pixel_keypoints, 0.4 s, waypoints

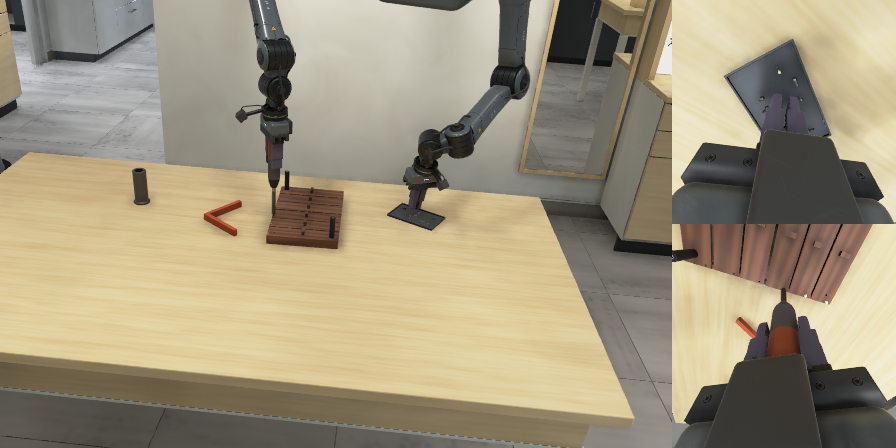R -168 -171 1747, -6 88 48, 41 46 -79, 34. L 235 -61 1914, -13 76 64, 94 -12 33, 8. Base. Camera 893, 6 -88 -48

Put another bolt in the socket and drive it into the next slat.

R437342501435403493438408508 L586419500583467501572469499
